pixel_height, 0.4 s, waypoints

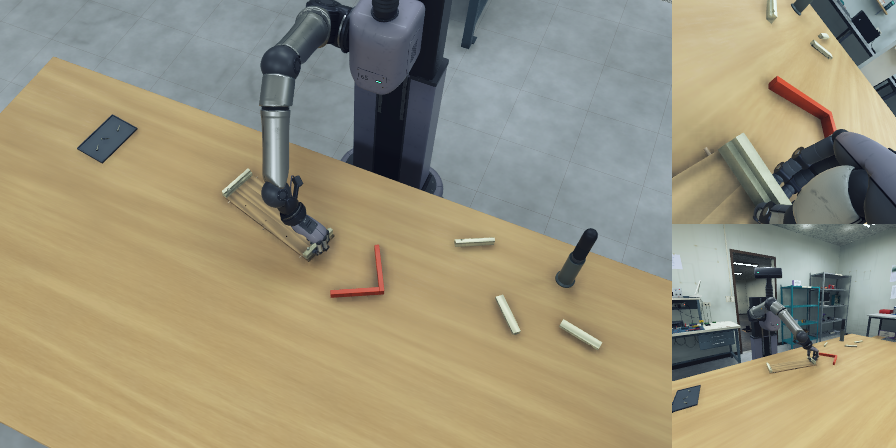R -62 1529 899, 1 100 2, 86 0 -51, 10, tips 12 26 105, 18 49 105, 3 48 105, -11 45 102. Base. Camera 1552, -1 85 53, 100 1 0

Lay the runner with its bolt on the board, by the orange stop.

R316243021500500500490t499513496i500493497m500497499r501497499 B500500500
